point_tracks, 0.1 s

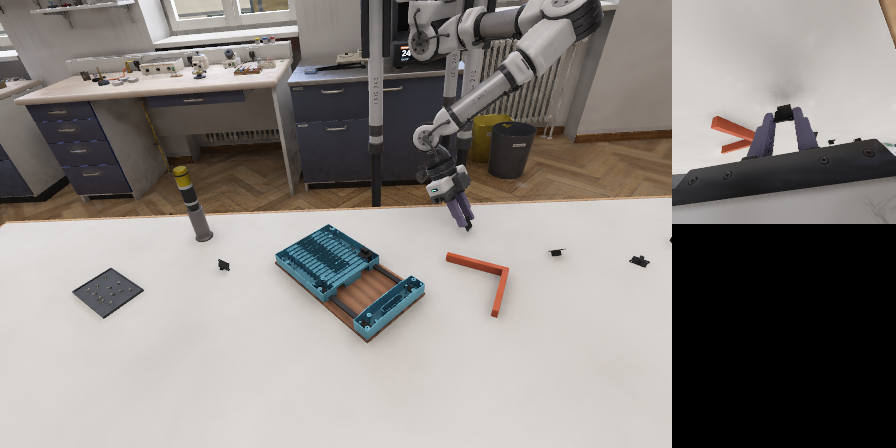R 319 -13 882, 47 87 17, 68 -48 55, 26. Base. Camera 573, -8 -81 -58
0: (443.8, 174.5, 0.862)
1: (459.6, 222.1, 0.870)
2: (468.6, 213.5, 0.895)
base: (0.000, 0.000, 0.000)

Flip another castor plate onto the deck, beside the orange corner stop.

0: (452.5, 172.0, 0.832)
1: (458.0, 219.2, 0.874)
2: (462.0, 215.4, 0.885)
